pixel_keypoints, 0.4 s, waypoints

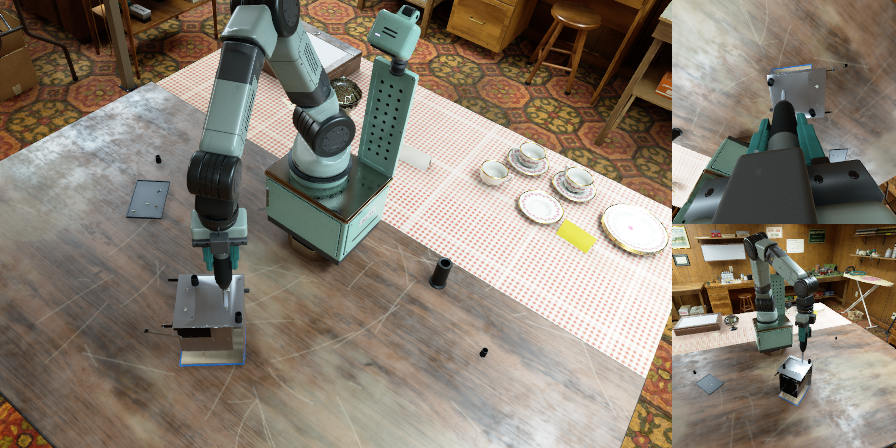R -215 70 1045, -10 66 75, -98 4 -17, 35. Camera 1198, 10 -66 -75

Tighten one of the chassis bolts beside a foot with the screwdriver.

R383493504392555500381556506
